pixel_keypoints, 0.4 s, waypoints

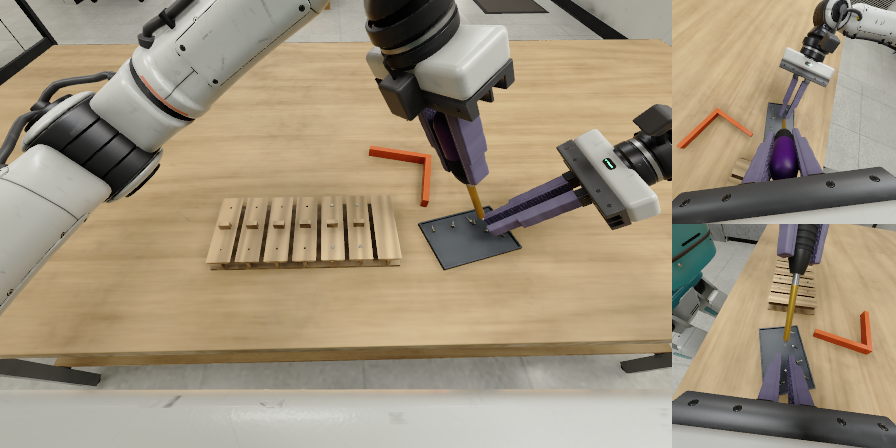R 263 -2 452, -67 43 61, 0 -81 58, 11. L 162 -74 346, 54 49 69, 44 53 -72, 31. Base. Camera 410, 0 -58 -82

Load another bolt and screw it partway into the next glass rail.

R718409419632488435627464437 L540239338569406443561392377 B500500500
